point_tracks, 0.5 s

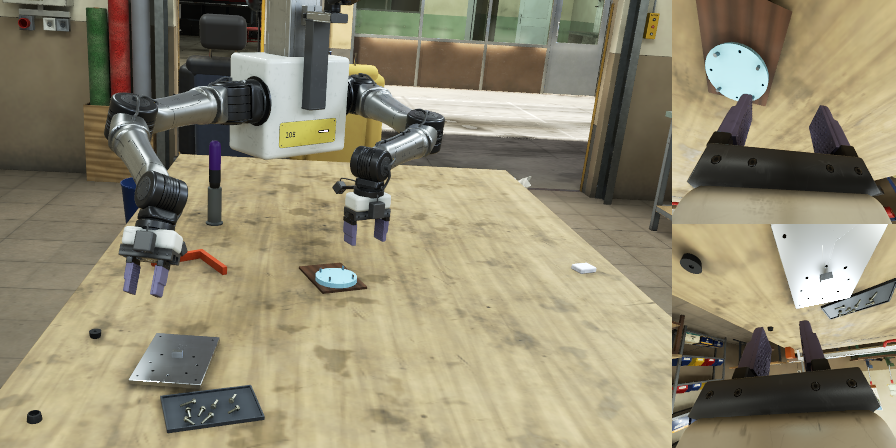R -338 113 1253, -12 96 -24, 99 10 -10, 38. L 68 29 1654, -6 95 30, 86 -10 50, 72. Base. Camera 633, 6 -95 -31
0: (155.2, 221.4, 1.281)
1: (127.1, 285.3, 1.255)
2: (158.7, 288.8, 1.250)
10: (368.3, 185.6, 1.617)
11: (380.6, 233.3, 1.677)
12: (347.4, 237.7, 1.631)
base: (0.000, 0.000, 0.000)

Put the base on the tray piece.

0: (188.0, 253.6, 1.288)
1: (162.9, 318.2, 1.251)
2: (195.5, 320.3, 1.250)
10: (368.2, 185.5, 1.618)
11: (380.6, 233.3, 1.677)
12: (347.3, 237.7, 1.631)
